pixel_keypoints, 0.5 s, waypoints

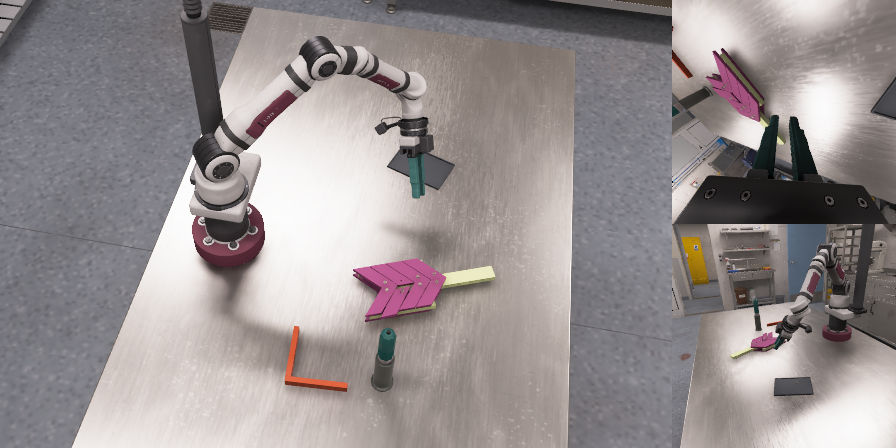R 194 -76 1820, 10 95 29, 53 -30 79, 15. Camera 1514, 1 -60 -80

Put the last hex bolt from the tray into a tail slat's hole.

R581360510575434523587429515
